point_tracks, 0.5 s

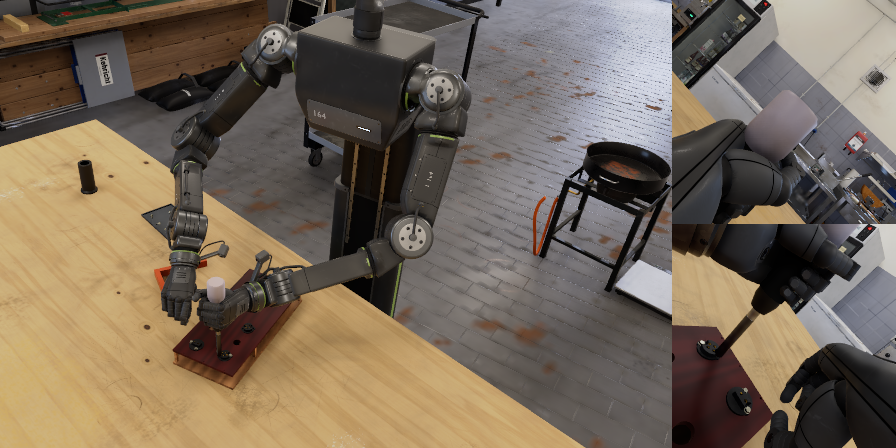R -317 206 1308, -8 94 34, 2 34 -94, 2, tips 14 28 91, 15 50 92, 5 36 62, -9 34 56, -18 33 50. L -285 150 1206, -99 -11 -9, -3 -47 88, 0, tips 29 -53 86, 17 -30 59, 5 -29 59, -8 -25 55, -18 -24 53. Base. Camera 1787, 8 -82 -57
0: (184.6, 268.8, 1.268)
1: (185.9, 318.1, 1.319)
2: (183.7, 323.3, 1.298)
3: (0.014, 0.028, 0.091)
4: (0.015, 0.050, 0.092)
5: (0.005, 0.036, 0.062)
6: (-0.009, 0.034, 0.056)
7: (-0.018, 0.033, 0.050)
10: (250.2, 306.3, 1.217)
11: (189.4, 297.2, 1.215)
12: (187.5, 303.1, 1.197)
13: (0.029, -0.053, 0.086)
14: (0.017, -0.030, 0.059)
15: (0.005, -0.029, 0.059)
16: (-0.008, -0.025, 0.055)
17: (-0.018, -0.024, 0.053)
base: (0.000, 0.000, 0.000)

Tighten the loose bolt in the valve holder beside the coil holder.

0: (184.4, 269.2, 1.267)
1: (185.7, 318.5, 1.319)
2: (183.5, 323.7, 1.297)
3: (0.014, 0.029, 0.091)
5: (0.005, 0.036, 0.061)
6: (-0.009, 0.033, 0.055)
10: (249.8, 307.1, 1.219)
11: (189.1, 297.9, 1.217)
12: (187.3, 303.8, 1.199)
13: (0.028, -0.055, 0.085)
14: (0.019, -0.039, 0.047)
15: (0.004, -0.037, 0.049)
16: (-0.009, -0.035, 0.044)
17: (-0.019, -0.033, 0.038)
